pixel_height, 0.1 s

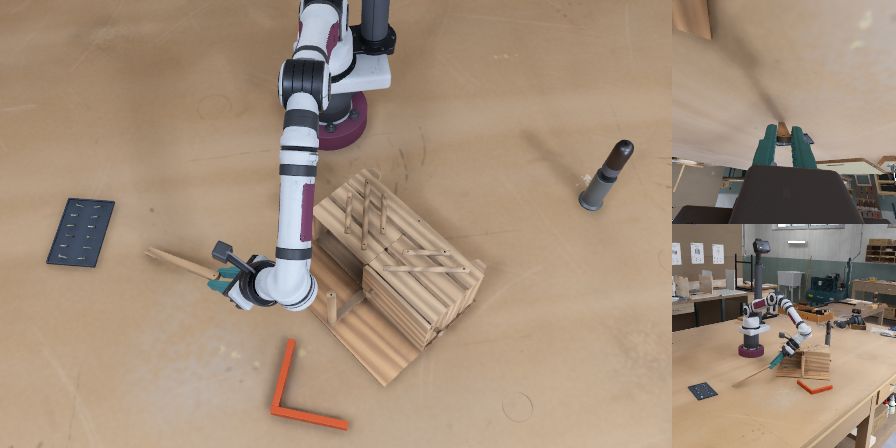R -211 983 450, -58 72 38, -54 0 -84, 16. Camera 1090, -1 87 49, 100 1 0

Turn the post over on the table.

R224284090489500483497
